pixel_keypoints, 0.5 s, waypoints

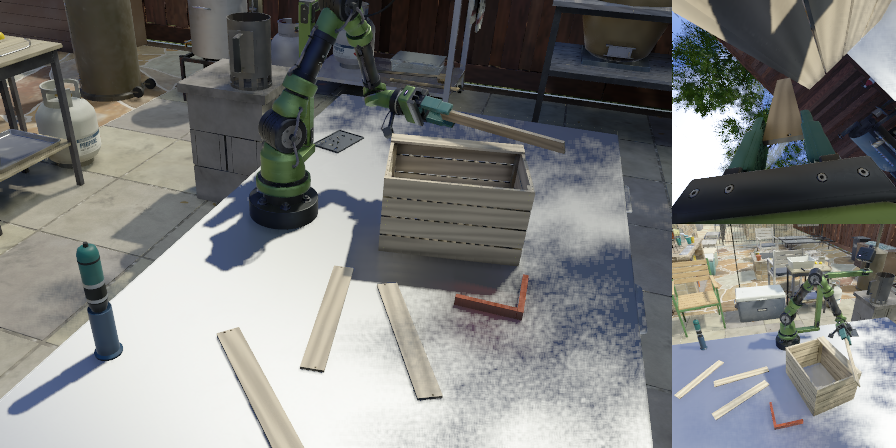R 273 -265 1458, 78 34 -53, 36 45 82, 42. Camera 745, 3 -86 -51

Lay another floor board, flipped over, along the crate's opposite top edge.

R569319499614320511608352488
